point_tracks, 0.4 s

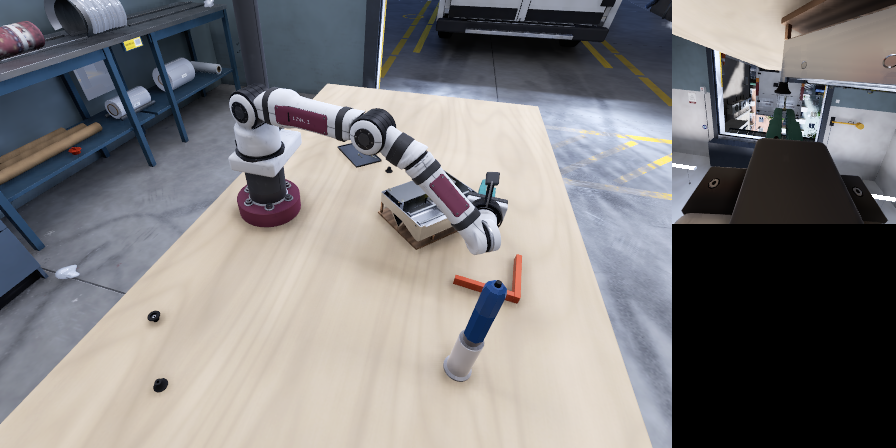R 368 -94 814, 40 -49 78, -92 -26 30, 5. Camera 591, 0 -75 -66
0: (484.0, 206.4, 0.721)
1: (492.0, 185.4, 0.811)
2: (481.1, 183.1, 0.818)

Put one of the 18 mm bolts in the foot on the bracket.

0: (484.8, 207.3, 0.724)
1: (492.7, 186.3, 0.813)
2: (481.9, 184.0, 0.821)
